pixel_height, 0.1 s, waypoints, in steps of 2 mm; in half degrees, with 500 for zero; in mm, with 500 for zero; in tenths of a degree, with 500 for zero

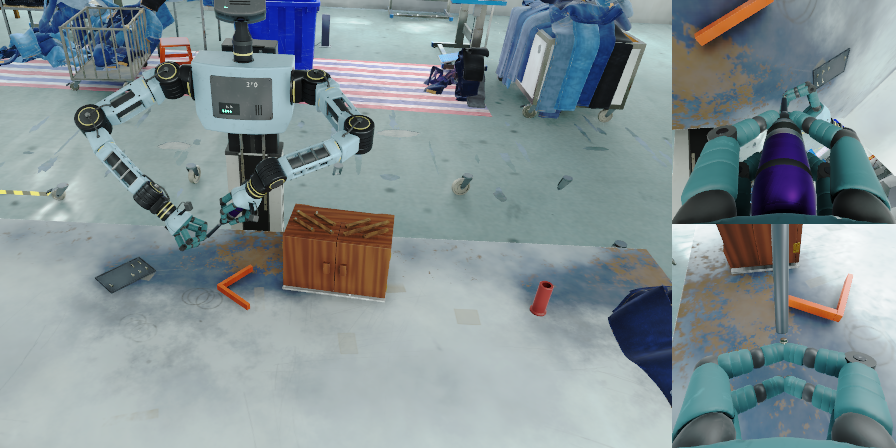R -365 1001 1348, 74 64 -21, -27 0 -96, 0, tips 19 -4 109, 19 4 109, -19 6 109, -19 -6 109. L -278 877 1327, -61 77 19, -75 -49 -45, 9, tips 18 13 129, 19 -13 130, -19 -6 129, -19 6 130. Base. Camera 1832, 3 56 83, 100 -5 0

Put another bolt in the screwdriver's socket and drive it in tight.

R203243416500500500501t500504497i500494496m500494496r500506496 L228213480500500500491t498474484i506541465m508523484r508473481 B500499500
